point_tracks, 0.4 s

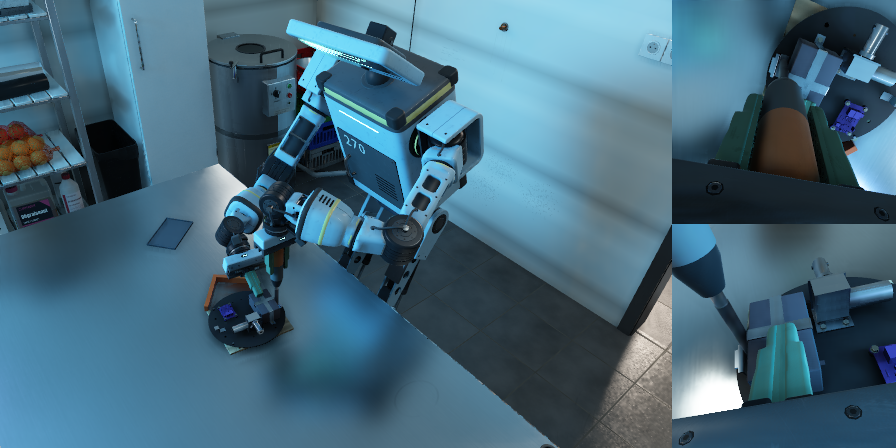R -213 186 1481, 45 79 -41, -86 26 -45, 0. L -155 111 1415, -6 81 58, -77 33 -54, 34. Base. Camera 1113, 5 -80 -60
0: (240.5, 255.3, 1.530)
1: (260.6, 289.7, 1.485)
2: (253.9, 292.0, 1.476)
10: (276.2, 228.4, 1.345)
11: (267.5, 269.0, 1.401)
12: (284.6, 261.4, 1.430)
base: (0.000, 0.000, 0.000)

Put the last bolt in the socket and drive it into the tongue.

0: (241.7, 259.8, 1.544)
1: (261.6, 295.1, 1.505)
2: (255.0, 297.5, 1.497)
10: (276.0, 224.6, 1.336)
11: (271.9, 262.9, 1.401)
12: (278.3, 260.2, 1.412)
